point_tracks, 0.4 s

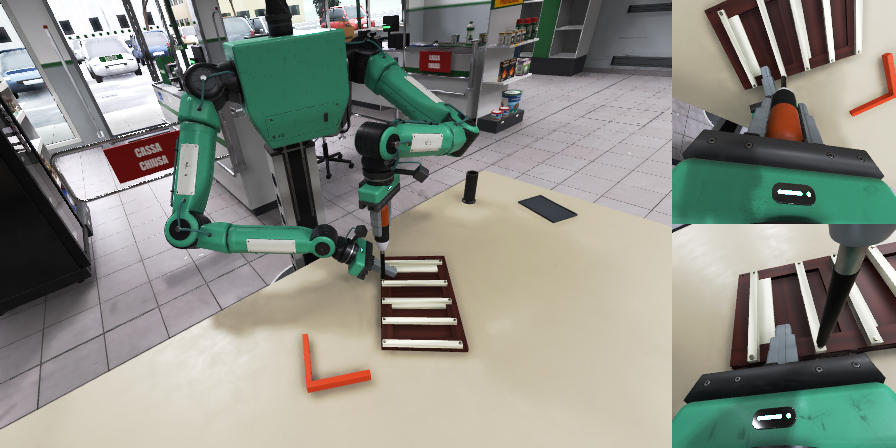R 154 132 905, 89 42 16, -11 55 -82, 0. L 109 5 776, 12 84 54, -56 50 -66, 35. Base. Camera 643, -11 -83 -55
0: (352.2, 253.2, 0.886)
1: (390.5, 268.4, 0.913)
2: (390.7, 273.2, 0.896)
10: (378.4, 179.4, 0.712)
11: (375.2, 231.3, 0.758)
12: (386.1, 219.5, 0.794)
base: (0.000, 0.000, 0.000)

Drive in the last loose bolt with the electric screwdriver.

0: (351.3, 258.3, 0.895)
1: (388.0, 274.6, 0.926)
2: (388.1, 279.5, 0.910)
10: (378.0, 181.5, 0.714)
11: (375.8, 232.0, 0.763)
12: (384.8, 222.1, 0.794)
